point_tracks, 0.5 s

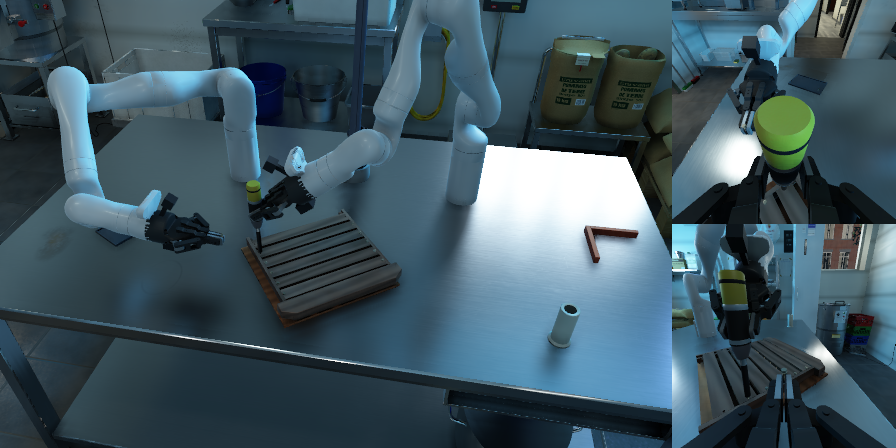R -282 32 1247, 98 20 -8, -19 61 -77, 2. L -174 -35 1255, -81 39 44, 13 -61 78, 31. Camera 914, 0 -79 -61
0: (162.5, 226.4, 1.256)
1: (213.9, 234.1, 1.255)
2: (210.5, 240.0, 1.238)
10: (300.1, 185.9, 1.203)
11: (262.2, 201.5, 1.275)
12: (257.0, 214.6, 1.235)

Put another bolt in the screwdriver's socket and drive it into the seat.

0: (162.5, 226.4, 1.256)
1: (213.7, 234.3, 1.254)
2: (210.6, 239.8, 1.239)
10: (300.8, 188.0, 1.209)
11: (261.8, 207.6, 1.270)
12: (259.7, 212.7, 1.254)
